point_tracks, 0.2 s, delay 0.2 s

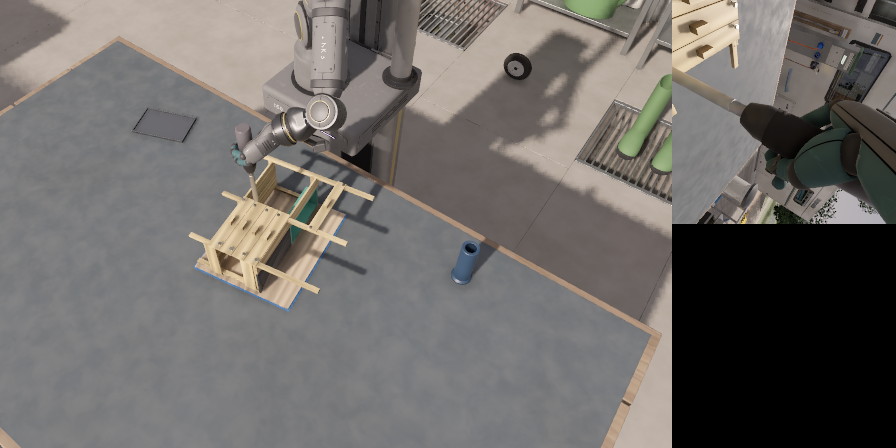R -200 -152 1184, -66 -16 74, -61 69 -40, 0, tips 15 40 103, 20 45 103, 4 31 100. Base. Camera 1138, 1 -59 -81
0: (270.4, 151.8, 1.096)
1: (239.7, 144.7, 1.188)
2: (233.0, 151.0, 1.180)
3: (0.015, 0.040, 0.103)
4: (0.020, 0.045, 0.103)
5: (0.004, 0.031, 0.100)
base: (0.000, 0.000, 0.000)

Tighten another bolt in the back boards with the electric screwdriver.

0: (270.4, 151.5, 1.096)
1: (239.8, 144.6, 1.188)
2: (233.1, 150.8, 1.180)
3: (0.019, 0.055, 0.096)
4: (0.017, 0.034, 0.097)
5: (0.004, 0.030, 0.100)
